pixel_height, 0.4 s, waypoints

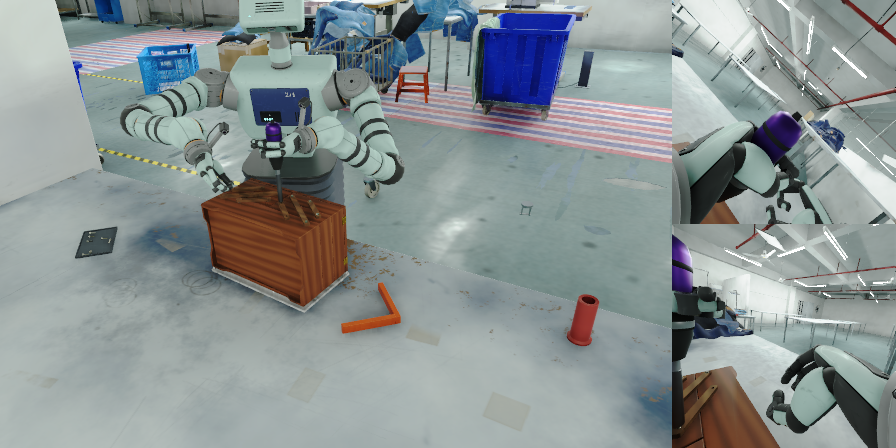R -256 493 1045, 65 72 -26, -9 -26 -96, 4, tips 15 27 91, 15 52 91, 6 36 62. L -199 398 1075, -99 -5 -14, -14 -3 99, 0, tips 11 -37 96, 17 -27 97, 5 -37 69. Base. Camera 750, -2 49 87, 100 4 0

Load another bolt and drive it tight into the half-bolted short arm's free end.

R229190258500500500501t500500500i500500500m500500500 L251139365500500500500t514485494i504518486m500501493 B500500500
